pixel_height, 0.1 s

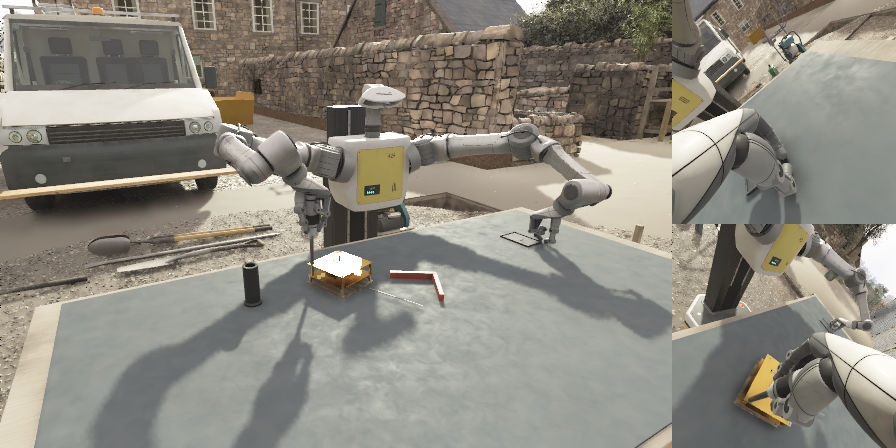R -63 378 1042, 3 99 -13, 72 7 69, 19, tips 15 27 133, 27 63 135, 8 62 134, -12 47 60. L 712 542 1334, 0 100 0, 41 0 -91, 1, tips 18 -38 123, 19 -64 124, 7 -47 80, -11 -44 71. Base. Camera 549, 0 33 94, 100 1 0

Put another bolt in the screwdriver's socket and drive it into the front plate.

R312228164501500500485t491527491i496483493m499494497r501499500 L542241006500500500502t500500500i499497502m500500499r500500500 B500500500
